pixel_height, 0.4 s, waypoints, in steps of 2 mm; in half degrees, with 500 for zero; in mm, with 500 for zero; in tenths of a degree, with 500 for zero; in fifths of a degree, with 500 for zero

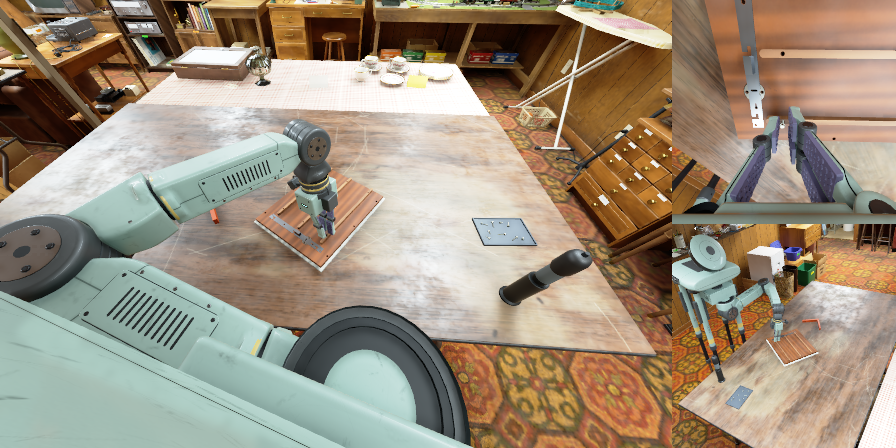R -31 486 342, 10 99 -11, 61 2 79, 11. Base. Head 19 53. Camera 1300, 0 80 60, 100 0 0

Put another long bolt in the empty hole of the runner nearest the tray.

R345225414501499501510
